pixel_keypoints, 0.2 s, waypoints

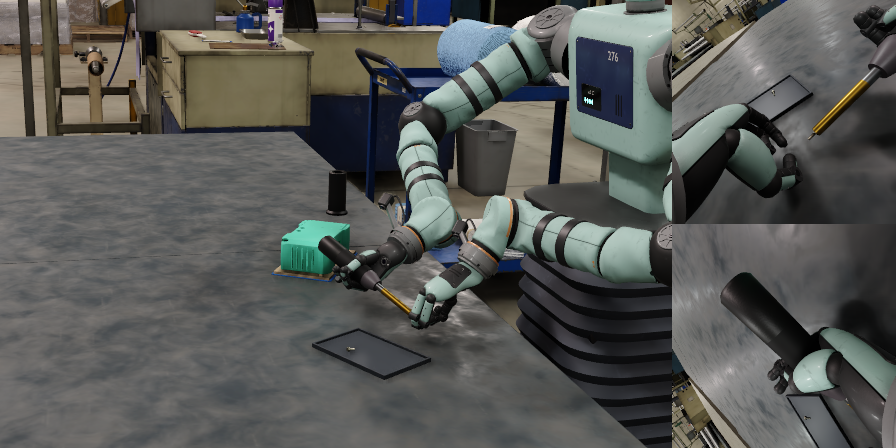R 7 75 1552, -68 -1 -73, -35 88 31, 0, tips 14 55 94, 19 39 104, 4 33 103. L 138 159 1493, -25 87 43, 71 -14 69, 5, tips 15 -27 90, 15 -52 92, 5 -36 62. Base. Camera 566, 3 -96 -27

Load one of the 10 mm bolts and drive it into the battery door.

R543535514499530513493545514t500492505i499498499m501504502 L611551501592649500583653502t500500500i500500500m500500500
